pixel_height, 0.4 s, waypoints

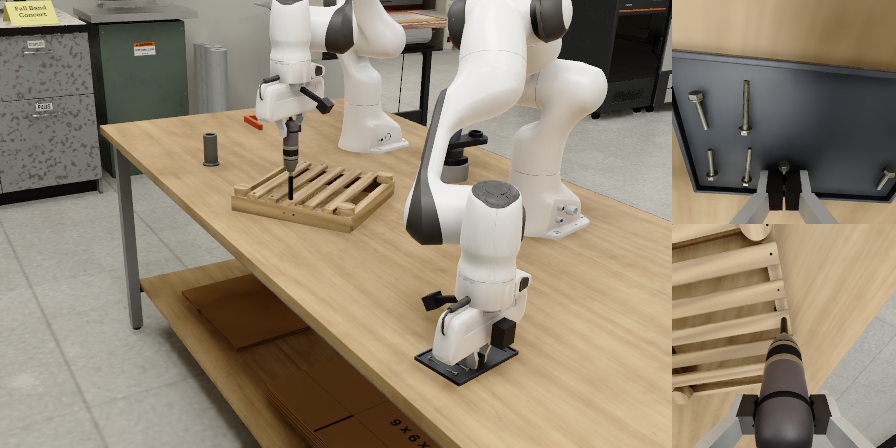R -90 438 1597, 1 100 0, -57 0 -82, 35. L 240 641 1001, 0 100 0, 70 0 71, 2. Camera 658, 1 38 92, 100 -3 0

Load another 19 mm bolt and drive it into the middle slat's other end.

R290130216499500500465 L470336043507502503498
